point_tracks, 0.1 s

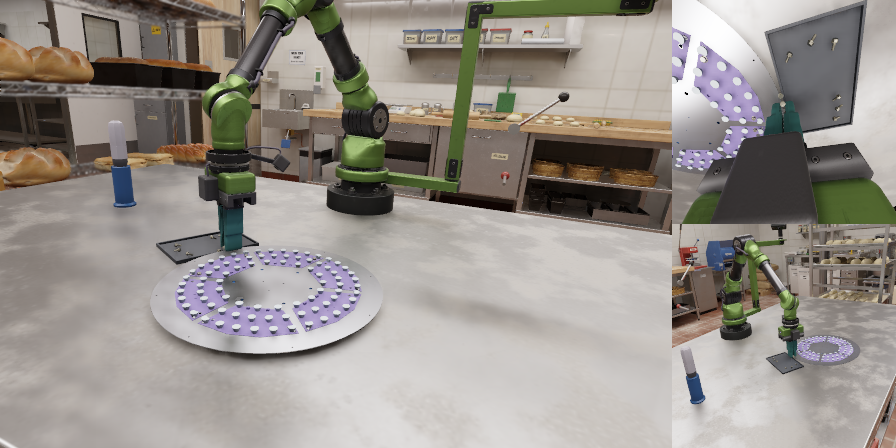R -178 30 674, -5 95 30, -61 -27 75, 6. Camera 263, 5 -95 -30
0: (227.7, 170.3, 0.638)
1: (233.0, 242.9, 0.664)
2: (226.6, 238.1, 0.684)

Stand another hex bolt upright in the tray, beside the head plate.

0: (227.8, 170.3, 0.638)
1: (233.4, 243.2, 0.663)
2: (226.3, 237.9, 0.685)
